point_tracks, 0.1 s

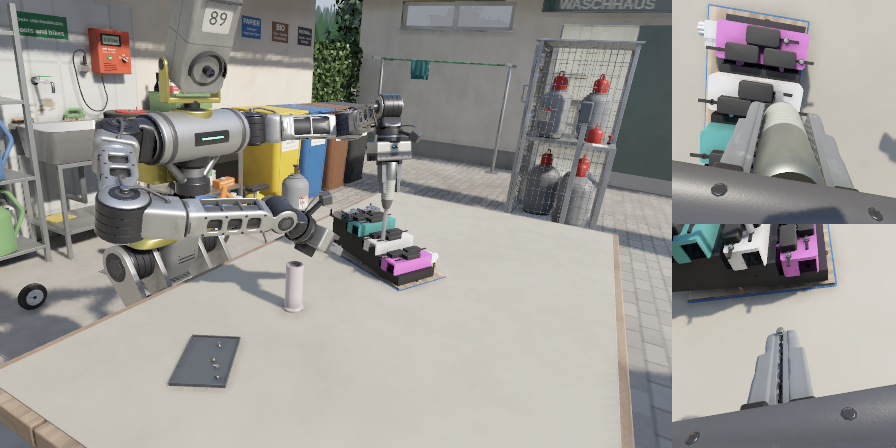R 0 61 1082, 55 38 74, 70 28 -66, 2. L 141 -94 1200, 3 98 17, -85 11 -51, 34. Base. Camera 526, 7 -94 -32
0: (304.5, 229.7, 0.992)
1: (331.6, 247.1, 1.089)
2: (338.0, 250.1, 1.074)
10: (388.2, 140.8, 1.180)
11: (380.3, 188.0, 1.187)
12: (396.6, 186.5, 1.214)
base: (0.000, 0.000, 0.000)

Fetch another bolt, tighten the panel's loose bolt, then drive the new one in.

0: (304.8, 229.9, 0.992)
1: (332.0, 247.4, 1.088)
2: (338.1, 250.2, 1.075)
10: (388.3, 143.5, 1.182)
11: (381.7, 190.5, 1.192)
12: (394.9, 189.2, 1.214)
